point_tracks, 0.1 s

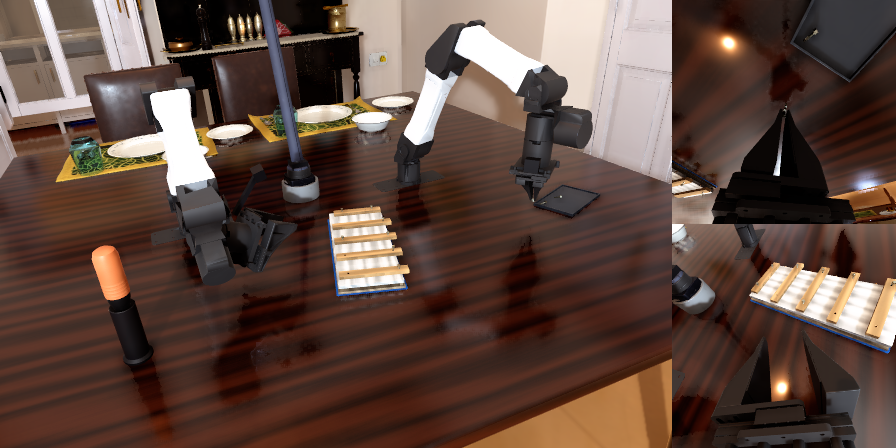R -102 -3 984, 68 13 72, 66 33 -67, 45. L 449 -65 1105, 4 90 43, 86 19 -47, 6. Camera 542, -7 -88 -46
0: (235.4, 213.0, 0.897)
1: (275.2, 216.4, 1.005)
2: (294.1, 226.9, 0.962)
10: (540.2, 143.1, 1.053)
11: (538.9, 195.4, 1.099)
12: (526.9, 193.6, 1.111)

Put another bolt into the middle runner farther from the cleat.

0: (235.4, 213.1, 0.897)
1: (275.2, 216.5, 1.005)
2: (294.1, 227.0, 0.962)
10: (524.3, 143.9, 1.053)
11: (520.3, 197.9, 1.089)
12: (511.2, 196.2, 1.100)
